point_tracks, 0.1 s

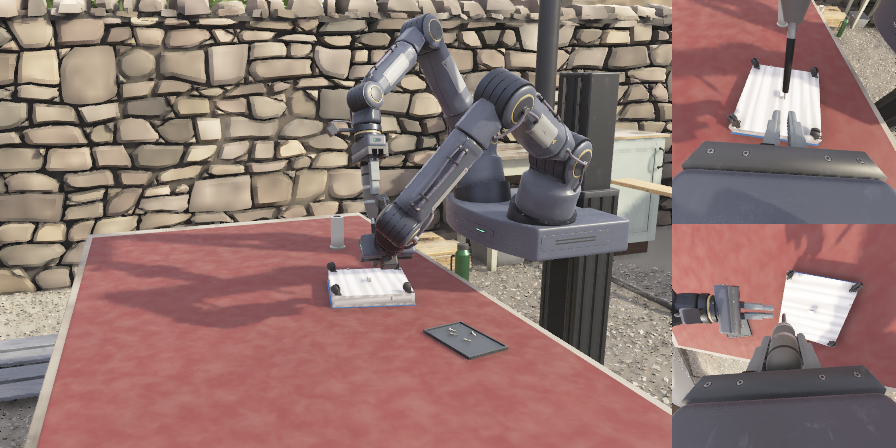R 83 -80 1496, 6 99 -11, -31 13 94, 36. L 98 84 1436, -10 37 92, 99 -5 13, 9. Base. Camera 531, -2 -97 -24
0: (366.9, 139.3, 1.510)
1: (374.6, 187.0, 1.470)
2: (365.9, 191.2, 1.523)
10: (387.7, 242.0, 1.326)
11: (384.8, 259.8, 1.438)
12: (372.0, 260.6, 1.435)
base: (0.000, 0.000, 0.000)

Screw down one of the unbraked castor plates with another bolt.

0: (380.6, 139.6, 1.474)
1: (384.9, 191.0, 1.463)
2: (380.8, 191.6, 1.481)
10: (401.8, 231.2, 1.301)
11: (399.0, 257.3, 1.407)
12: (385.9, 258.6, 1.402)
